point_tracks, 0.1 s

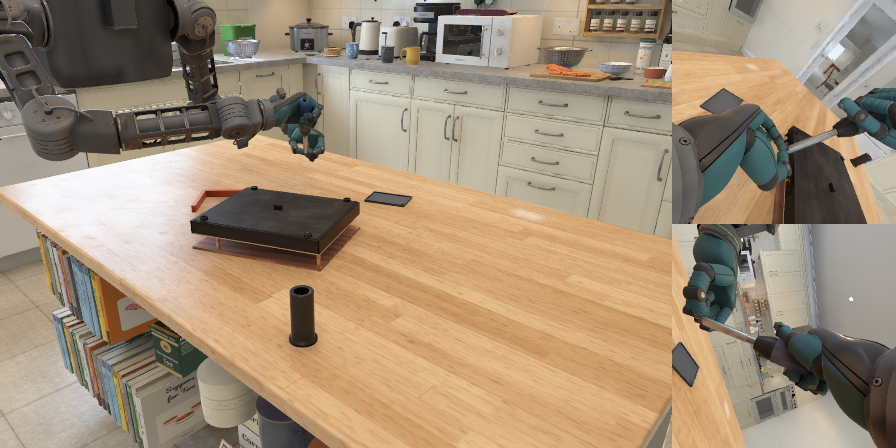R -23 -228 1292, 89 42 18, 29 -83 48, 0, tips 65 96 78, 21 32 75, 5 29 62, -11 31 64. L -81 -175 1414, -16 71 -69, -98 -20 1, 0, tips 17 -41 106, 19 -53 108, 7 -45 63, -10 -43 56. Base. Camera 521, -1 -92 -38
0: (278.6, 102.4, 1.270)
1: (323.8, 129.0, 1.287)
2: (326.3, 122.7, 1.296)
3: (0.065, 0.096, 0.078)
4: (0.021, 0.032, 0.075)
5: (0.005, 0.029, 0.062)
6: (-0.011, 0.031, 0.064)
10: (312.2, 127.6, 1.496)
11: (299.7, 154.2, 1.414)
12: (307.3, 155.8, 1.413)
13: (0.017, -0.041, 0.106)
14: (0.019, -0.053, 0.108)
15: (0.007, -0.045, 0.063)
16: (-0.010, -0.043, 0.056)
base: (0.000, 0.000, 0.000)

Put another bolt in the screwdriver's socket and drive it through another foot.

0: (278.8, 102.7, 1.271)
1: (324.0, 129.3, 1.288)
2: (326.5, 122.9, 1.297)
3: (0.065, 0.096, 0.080)
4: (0.021, 0.032, 0.070)
5: (0.005, 0.032, 0.058)
6: (-0.011, 0.033, 0.060)
10: (312.6, 126.8, 1.495)
11: (300.1, 153.4, 1.412)
12: (307.7, 155.0, 1.411)
13: (0.019, -0.047, 0.102)
14: (0.020, -0.048, 0.105)
